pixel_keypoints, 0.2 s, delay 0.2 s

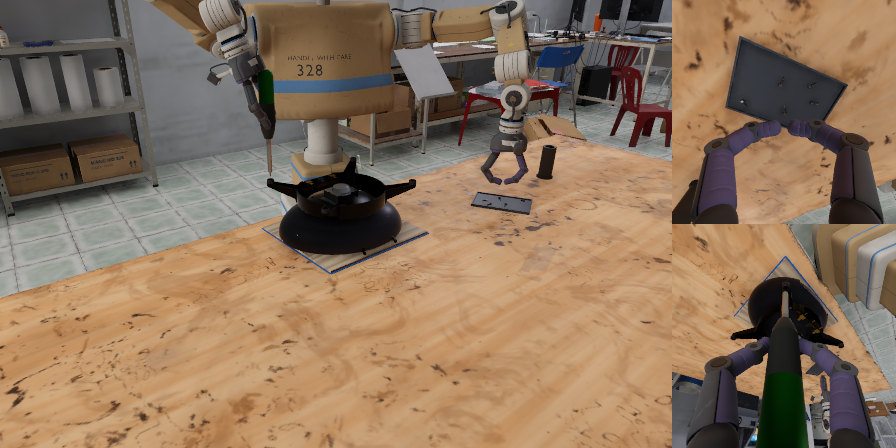R -147 -228 1110, 37 86 36, 14 -43 89, 25, tips 0 -21 145, 0 21 146. L 447 -105 1355, 0 90 43, -100 1 -1, 6, tips 0 12 130, 0 -11 130. Base. Camera 542, 0 -90 -43

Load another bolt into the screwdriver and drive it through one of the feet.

R410271503431353509435347497t500526487i500462479 L671375500661440500667440500t500500500i500501500 B500500500
